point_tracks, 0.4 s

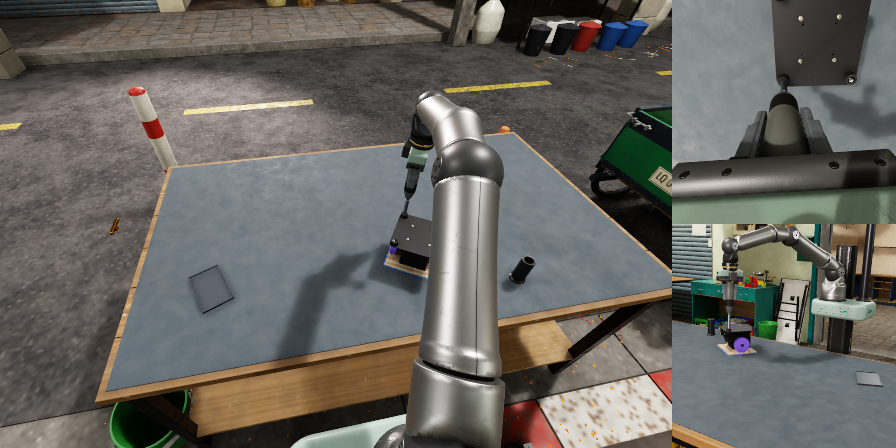R 224 -131 933, -3 68 74, -33 69 -64, 35. Base. Camera 841, 0 -70 -71
0: (420.6, 143.3, 0.844)
1: (412.9, 172.9, 0.950)
2: (409.5, 184.1, 0.915)
base: (0.000, 0.000, 0.000)

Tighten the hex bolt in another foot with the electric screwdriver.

0: (420.2, 145.4, 0.848)
1: (412.3, 175.5, 0.952)
2: (409.5, 184.9, 0.922)
